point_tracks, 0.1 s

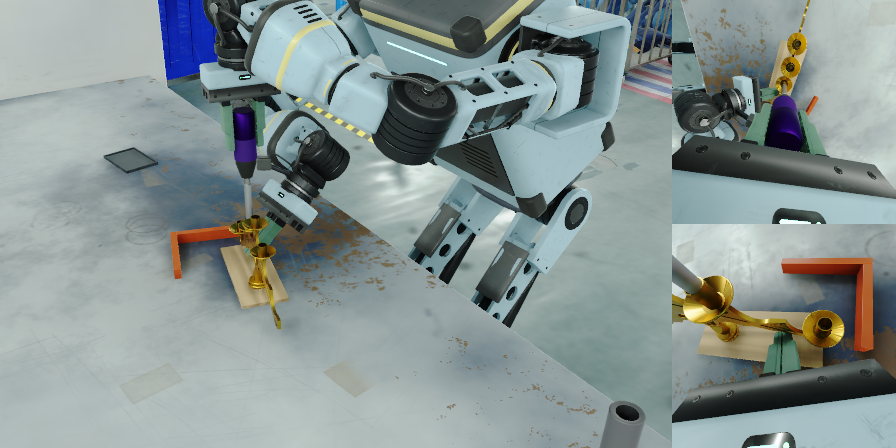R -146 45 1288, -60 80 -3, -57 -39 72, 0. L -143 -132 1141, 0 88 47, -92 18 -34, 36. Base. Camera 1442, 1 -88 -48
0: (293.1, 194.3, 1.292)
1: (255.1, 251.2, 1.281)
2: (249.6, 246.4, 1.295)
10: (238.6, 62.9, 1.084)
11: (226.1, 141.3, 1.131)
12: (260.5, 136.1, 1.150)
base: (0.000, 0.000, 0.000)

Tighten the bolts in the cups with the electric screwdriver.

0: (292.3, 198.4, 1.295)
1: (255.8, 256.3, 1.285)
2: (249.0, 250.2, 1.303)
10: (237.1, 64.2, 1.085)
11: (236.3, 140.9, 1.138)
12: (248.8, 138.9, 1.145)
